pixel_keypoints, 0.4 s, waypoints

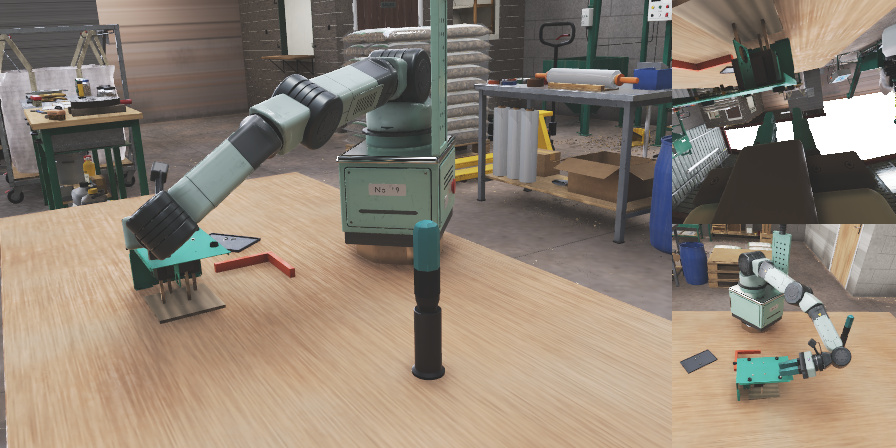R -315 15 1086, -34 6 94, -93 14 -34, 26. Camera 479, -5 -96 -29

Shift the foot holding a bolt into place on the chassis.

R303473507331515499304517509
